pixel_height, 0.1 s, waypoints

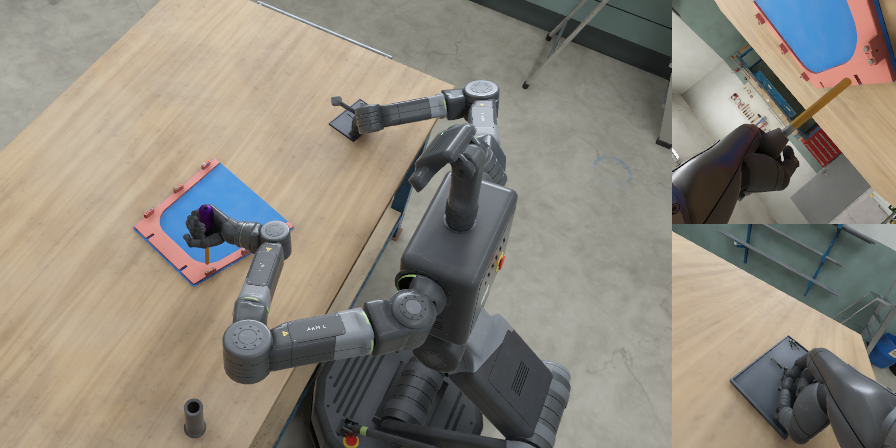R 250 1635 1540, -21 97 12, 38 -3 92, 0, tips 19 41 104, 19 54 105, 7 45 63, -10 42 56, -22 42 51. L -180 1436 982, -93 10 -34, 32 -17 -93, 0, tips 36 -63 103, 20 -36 70, 5 -35 71, -9 -30 66, -21 -29 65. Base. Camera 1631, 10 80 59, 99 -12 0

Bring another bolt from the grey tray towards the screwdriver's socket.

R354128003499501499500t502514492i503487492m500499501r500501499l501499501 L179236196500501500500t498498499i501491488m500491482r499487488l500490482 B500500500
